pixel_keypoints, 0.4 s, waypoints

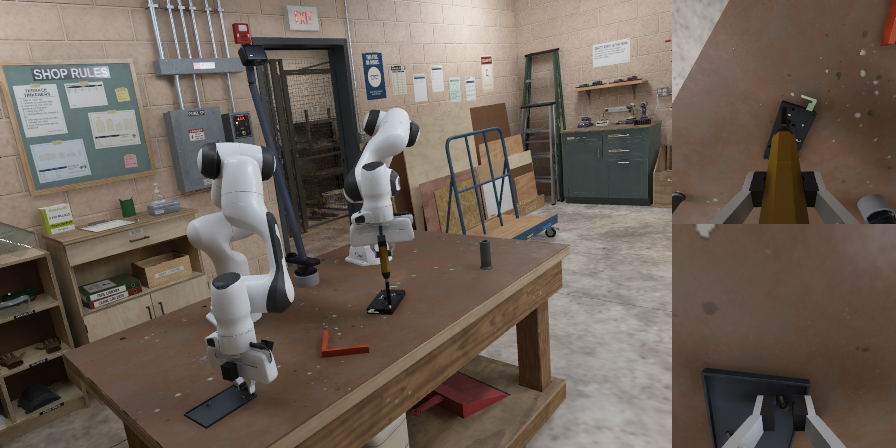R -223 403 1202, 13 97 21, 83 1 -56, 13. L 151 92 1538, 14 97 22, -99 12 10, 28. Camera 643, -13 -97 -21

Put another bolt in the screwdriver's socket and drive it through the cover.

R402674500405738500415742500 L543487499544543498550542500
